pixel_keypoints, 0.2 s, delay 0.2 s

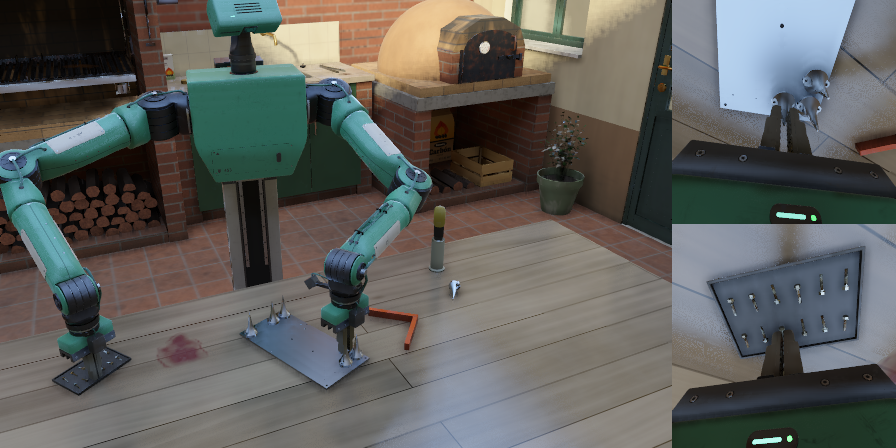R -553 341 1350, 2 91 42, 54 -36 76, 2. L 22 280 1350, 1 90 43, 69 -32 65, 8. Base. Camera 1637, -2 -91 -42

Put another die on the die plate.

R250656500257723502263718499 L508614500516674504502687496 B500500500
